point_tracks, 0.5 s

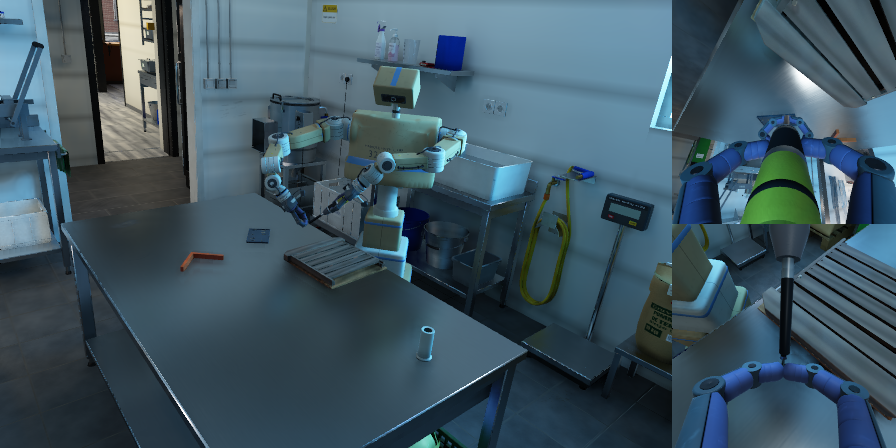R -126 6 2131, 59 78 22, -12 36 -92, 0, tips 0 -8 130, 0 6 130. L -22 -64 2092, -73 59 36, -10 42 -90, 24, tips 0 22 130, 0 -19 130. Base. Camera 894, 7 -93 -37
0: (288.6, 202.5, 2.104)
1: (306.1, 223.7, 2.140)
2: (305.2, 225.3, 2.122)
3: (0.000, -0.008, 0.130)
4: (0.000, 0.006, 0.130)
10: (350.7, 190.5, 2.049)
11: (329.2, 209.9, 2.072)
12: (330.3, 205.8, 2.112)
13: (0.000, 0.022, 0.130)
14: (0.000, -0.019, 0.130)
base: (0.000, 0.000, 0.000)

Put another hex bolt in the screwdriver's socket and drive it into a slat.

0: (288.6, 202.5, 2.104)
1: (306.0, 223.6, 2.140)
2: (305.2, 225.3, 2.122)
3: (0.000, -0.006, 0.129)
4: (0.000, 0.001, 0.127)
10: (350.2, 190.8, 2.050)
11: (328.9, 209.6, 2.080)
12: (329.7, 206.8, 2.107)
13: (0.000, 0.002, 0.118)
14: (0.000, 0.010, 0.109)
base: (0.000, 0.000, 0.001)
